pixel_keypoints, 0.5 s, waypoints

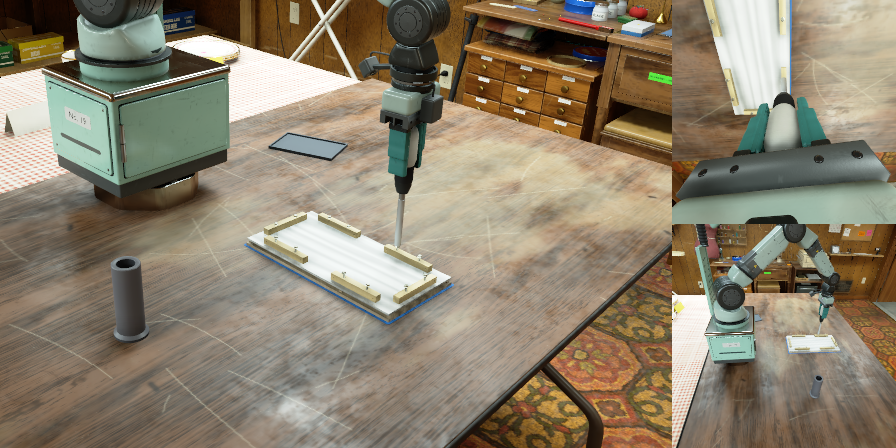R 107 -94 1228, -5 89 46, 56 -36 75, 35. Camera 655, 5 -89 -46

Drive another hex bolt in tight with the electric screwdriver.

R574299502560417506574404499
